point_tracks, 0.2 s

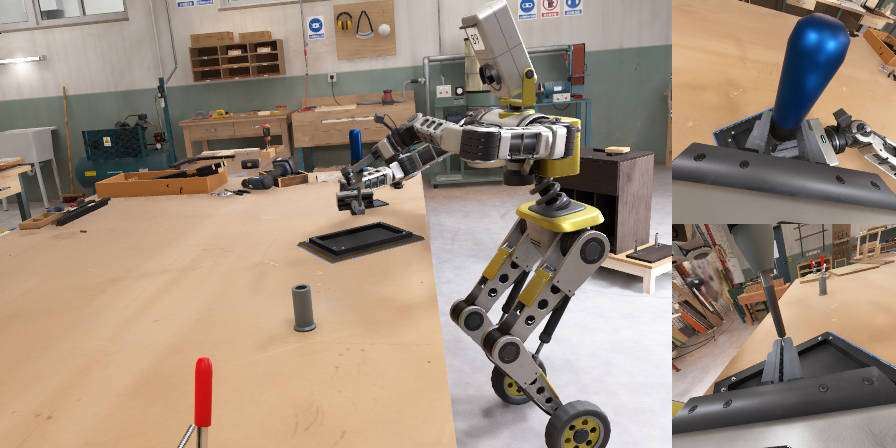R 73 -40 1753, 14 37 -92, -99 11 -11, 2. L 62 -165 1710, -80 50 33, 22 -27 94, 34. Base. Camera 521, -8 -96 -26
0: (352.6, 196.3, 1.864)
1: (363.2, 209.1, 1.754)
2: (355.8, 209.9, 1.752)
10: (391.2, 143.2, 1.670)
11: (358.3, 164.1, 1.735)
12: (354.8, 167.5, 1.684)
base: (0.000, 0.000, 0.000)

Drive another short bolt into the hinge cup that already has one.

0: (352.6, 195.6, 1.863)
1: (363.5, 208.1, 1.753)
2: (355.6, 209.0, 1.751)
10: (391.4, 144.7, 1.671)
11: (358.3, 166.0, 1.732)
12: (355.5, 168.9, 1.690)
